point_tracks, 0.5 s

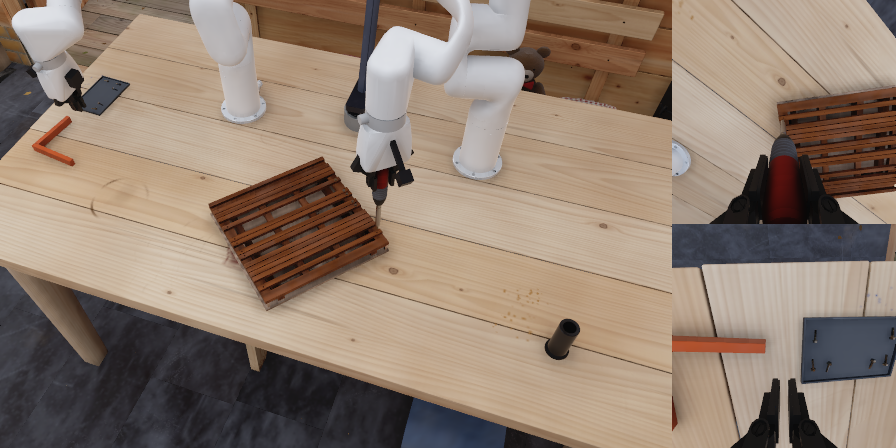R -698 -328 1612, 4 52 85, 38 -80 47, 8. L 92 -97 1217, 1 64 77, -93 29 -23, 32. Camera 1122, -1 -62 -78
0: (55.6, 67.5, 1.510)
1: (72.2, 104.4, 1.605)
2: (78.2, 97.1, 1.618)
10: (383.4, 130.2, 1.125)
11: (368.6, 178.5, 1.211)
12: (391.8, 171.5, 1.223)

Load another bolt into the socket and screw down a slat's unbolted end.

0: (67.1, 59.4, 1.571)
1: (71.9, 94.9, 1.663)
2: (79.3, 88.9, 1.679)
10: (383.6, 130.1, 1.124)
11: (375.9, 176.3, 1.214)
12: (384.9, 173.6, 1.219)
